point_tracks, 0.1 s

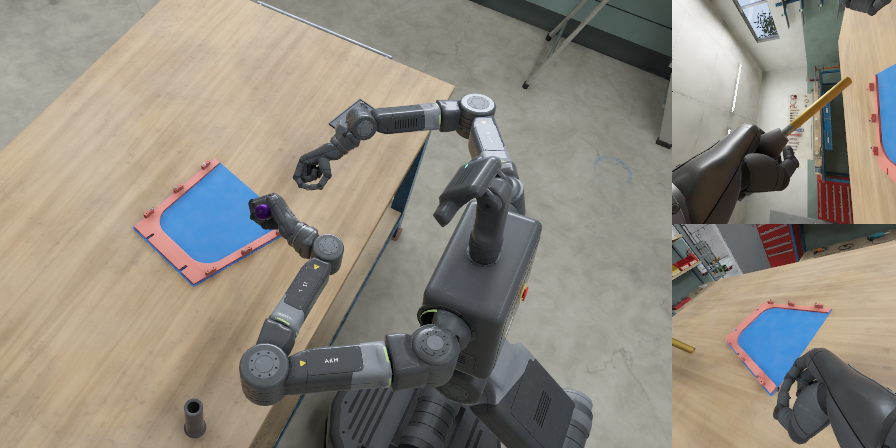R -70 -82 1968, -16 99 3, -94 -17 30, 0, tips 19 41 105, 19 53 107, 6 45 62, -10 43 56, -22 42 51. L -207 -22 1708, -97 7 25, 4 99 -12, 0, tips 36 -63 103, 20 -36 71, 6 -34 71, -9 -30 67, -21 -29 65. Base. Camera 1631, 12 -58 -80
0: (315.5, 145.1, 1.964)
1: (311.5, 191.7, 1.965)
2: (304.3, 190.5, 1.971)
3: (0.019, 0.041, 0.105)
4: (0.019, 0.053, 0.107)
5: (0.006, 0.045, 0.062)
6: (-0.010, 0.043, 0.056)
7: (-0.022, 0.042, 0.051)
10: (293.4, 209.1, 1.678)
11: (242.5, 217.5, 1.707)
12: (242.3, 208.6, 1.709)
13: (0.036, -0.063, 0.103)
14: (0.020, -0.036, 0.071)
15: (0.006, -0.034, 0.071)
16: (-0.009, -0.030, 0.067)
17: (-0.021, -0.029, 0.065)
base: (0.000, 0.000, 0.000)

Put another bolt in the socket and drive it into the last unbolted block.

0: (303.3, 155.5, 1.938)
1: (302.6, 202.7, 1.931)
2: (295.0, 202.1, 1.935)
3: (0.020, 0.056, 0.096)
4: (0.022, 0.039, 0.097)
6: (-0.011, 0.044, 0.055)
10: (293.4, 209.0, 1.678)
11: (242.6, 217.5, 1.707)
12: (242.4, 208.7, 1.709)
13: (0.034, -0.065, 0.102)
14: (0.021, -0.043, 0.055)
15: (0.006, -0.044, 0.055)
16: (-0.011, -0.044, 0.053)
17: (-0.022, -0.040, 0.048)
